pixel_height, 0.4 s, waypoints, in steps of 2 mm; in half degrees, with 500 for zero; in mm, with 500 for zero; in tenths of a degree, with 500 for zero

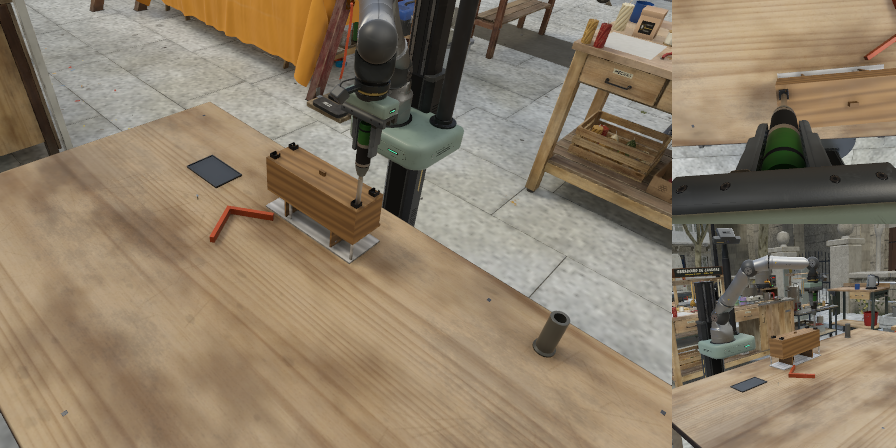R 91 543 898, -1 100 0, -73 -1 68, 33. Base. Camera 1620, 4 65 76, 100 -6 0

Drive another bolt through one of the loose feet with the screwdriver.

R365145542500491499490 B500499500
